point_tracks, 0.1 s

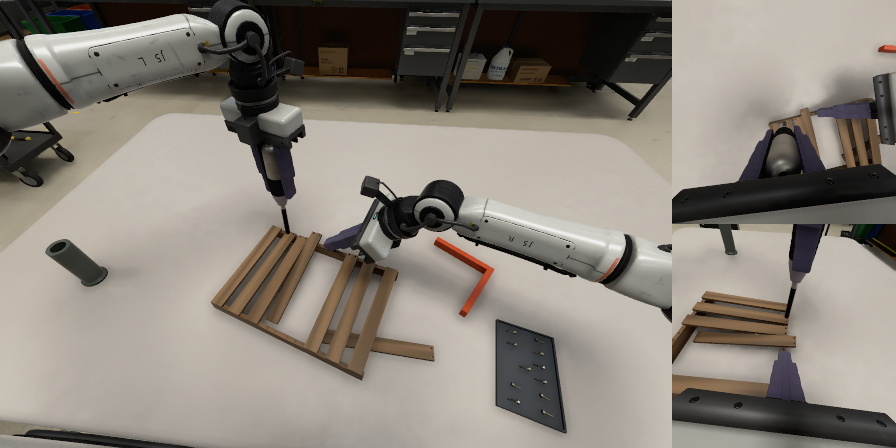R -9 43 592, -63 27 73, 41 -68 61, 0. L -110 -72 538, 4 65 75, 87 35 -36, 36. Base. Head 6 48. Camera 510, 0 -67 -74
0: (370.4, 228.7, 0.504)
1: (328.8, 246.3, 0.586)
2: (332.6, 239.6, 0.598)
10: (265.0, 131.3, 0.447)
11: (290.9, 190.8, 0.528)
12: (268.5, 182.2, 0.548)
base: (0.000, 0.000, 0.000)
head: (0.111, 0.838)

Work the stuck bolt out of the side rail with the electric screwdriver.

0: (369.1, 233.7, 0.515)
1: (329.4, 251.3, 0.598)
2: (333.2, 244.7, 0.610)
10: (260.6, 128.0, 0.448)
11: (283.6, 185.9, 0.531)
12: (275.5, 183.3, 0.540)
